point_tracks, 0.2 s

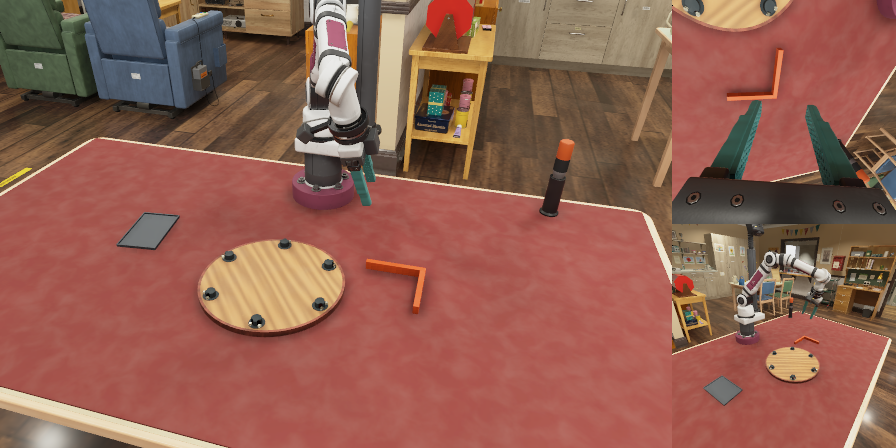R 61 -69 1005, 25 63 74, 18 -78 60, 50. Camera 724, 1 -84 -54
0: (353.1, 139.9, 0.916)
1: (364.4, 200.6, 0.984)
2: (369.6, 173.5, 1.026)

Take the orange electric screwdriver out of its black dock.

0: (373.4, 137.9, 0.935)
1: (382.5, 195.5, 1.010)
2: (392.1, 166.5, 1.045)
